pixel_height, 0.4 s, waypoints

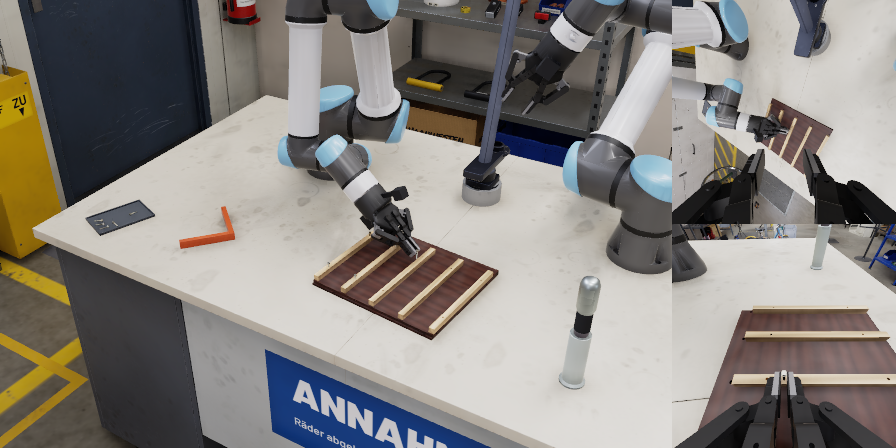R 144 968 1434, 62 62 -49, -62 0 -79, 6. L 367 640 1484, -48 87 15, 83 50 -26, 42. Camera 1026, -1 54 84, 100 2 0

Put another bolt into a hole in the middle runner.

R413241056500500500499
